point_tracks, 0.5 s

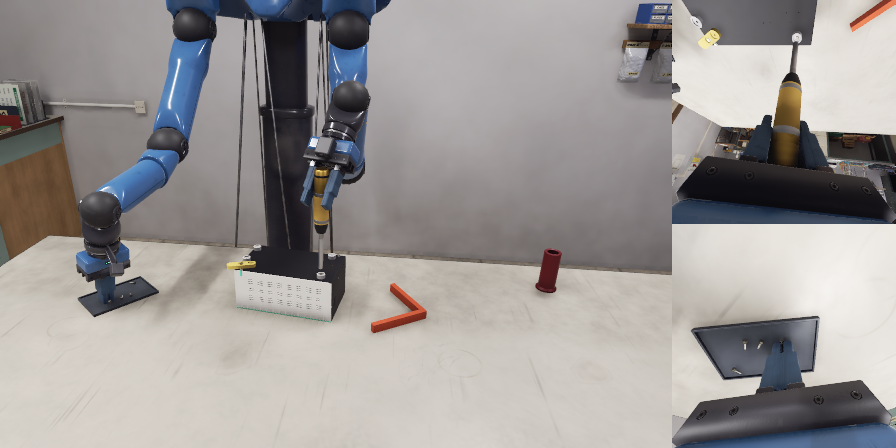R -516 160 1111, -18 85 50, -64 28 -71, 2. L -37 -45 955, -30 93 -22, 89 20 -41, 34. Base. Camera 609, 1 -92 -39
0: (102.1, 250.6, 1.052)
1: (109.9, 292.6, 1.120)
2: (100.1, 296.4, 1.103)
10: (334.6, 143.8, 0.981)
11: (328.3, 201.9, 0.944)
12: (303.7, 197.0, 0.966)
base: (0.000, 0.000, 0.000)

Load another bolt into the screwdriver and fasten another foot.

0: (100.7, 238.3, 1.048)
1: (110.2, 282.4, 1.113)
2: (99.1, 286.6, 1.094)
10: (324.9, 136.9, 0.982)
11: (315.3, 194.2, 0.947)
12: (295.6, 190.2, 0.965)
